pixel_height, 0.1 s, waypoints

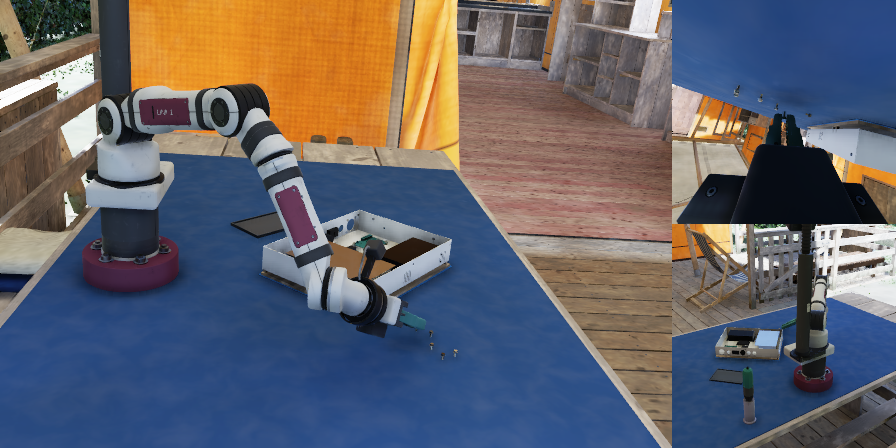R 167 527 973, 61 51 61, -76 17 62, 6. Camera 557, 3 35 94, 100 -8 0

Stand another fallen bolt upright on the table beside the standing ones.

R416323030517521501498
